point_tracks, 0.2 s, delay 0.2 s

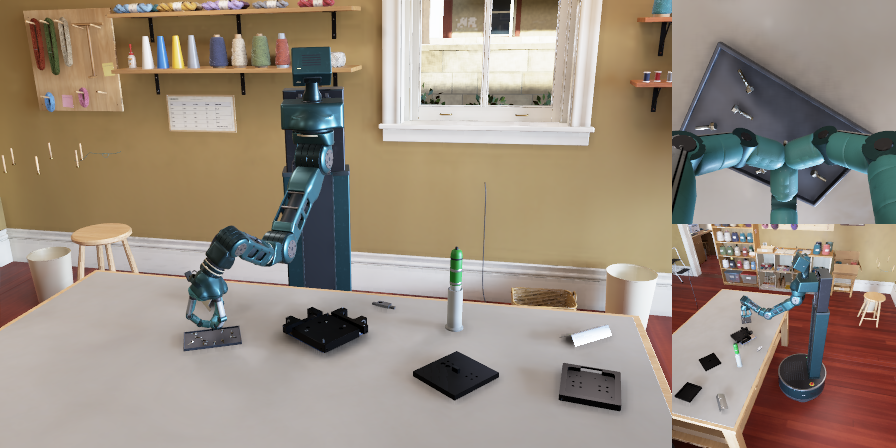R -327 272 1664, 3 95 30, 97 -10 22, 0, tips 0 -8 136, 8 4 136, -7 4 136. Base. Camera 1548, -3 -95 -30
0: (206.9, 284.1, 1.628)
1: (207.0, 326.6, 1.662)
2: (214.8, 325.6, 1.667)
3: (0.000, -0.008, 0.136)
4: (0.008, 0.004, 0.136)
5: (-0.007, 0.004, 0.136)
base: (0.000, 0.000, 0.000)

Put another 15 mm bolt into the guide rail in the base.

0: (229.6, 274.0, 1.613)
1: (229.3, 317.2, 1.647)
2: (236.9, 315.9, 1.653)
3: (0.000, -0.008, 0.137)
4: (0.005, 0.003, 0.134)
5: (-0.005, 0.003, 0.134)
